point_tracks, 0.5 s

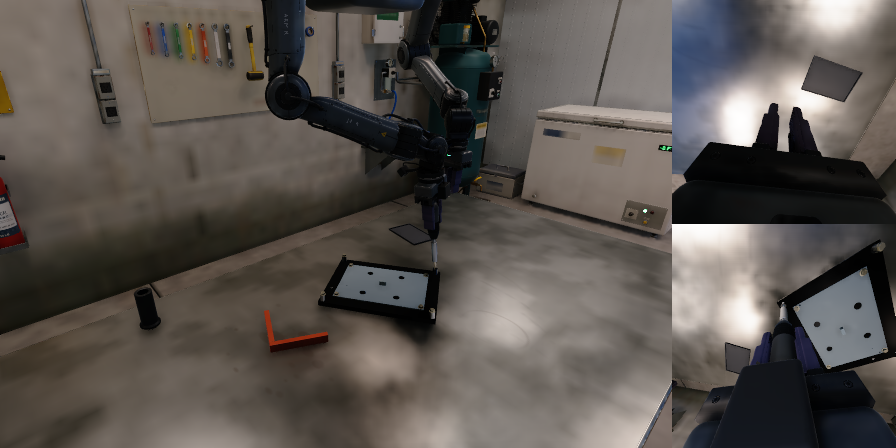R 261 -7 1058, 16 87 46, -59 46 -66, 32. L 363 -115 1238, 1 91 41, -57 -33 75, 19. Base. Camera 608, -1 -92 -40
0: (429.7, 179.3, 1.003)
1: (435.8, 216.1, 1.075)
2: (427.6, 224.8, 1.041)
10: (454.3, 149.1, 1.188)
11: (445.3, 185.1, 1.253)
12: (454.9, 188.3, 1.223)
base: (0.000, 0.000, 0.000)

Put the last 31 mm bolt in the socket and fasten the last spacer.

0: (444.8, 175.0, 1.020)
1: (443.5, 215.0, 1.084)
2: (437.2, 219.9, 1.054)
10: (454.5, 149.0, 1.189)
11: (445.5, 185.0, 1.253)
12: (455.1, 188.2, 1.223)
